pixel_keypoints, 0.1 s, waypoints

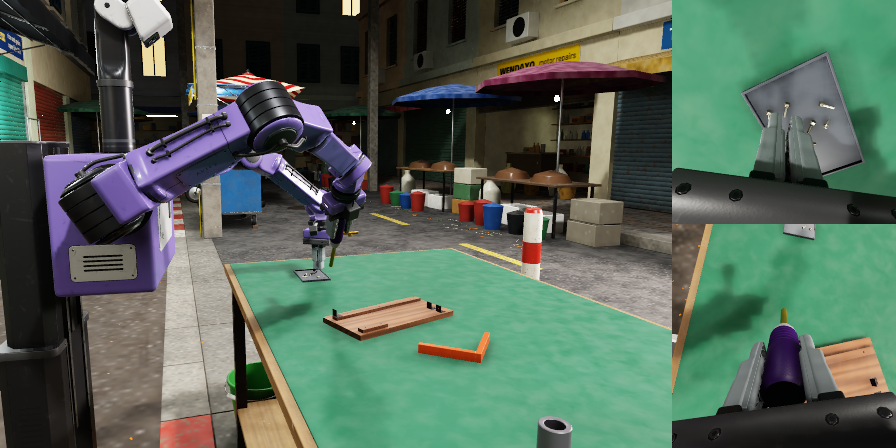R 5 13 1261, -12 66 74, 83 -34 44, 32. L -58 138 1724, 0 99 14, -94 -5 33, 7. Base. Camera 1203, 0 -99 -15

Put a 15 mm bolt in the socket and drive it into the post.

R507454500494510501508501497 L482508501477560502487561500 B500500500
